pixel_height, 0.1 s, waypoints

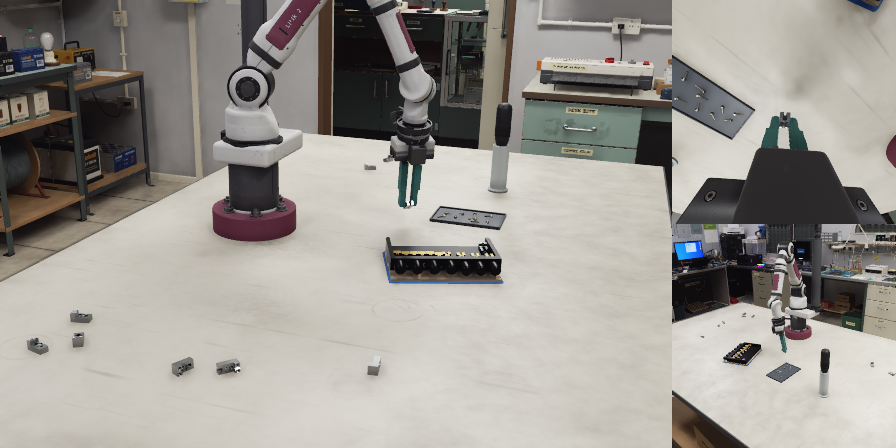R 154 477 1520, -2 98 18, -97 2 -24, 13. Camera 532, 0 33 94, 100 -1 0

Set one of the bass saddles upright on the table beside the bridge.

R408210045538515507487
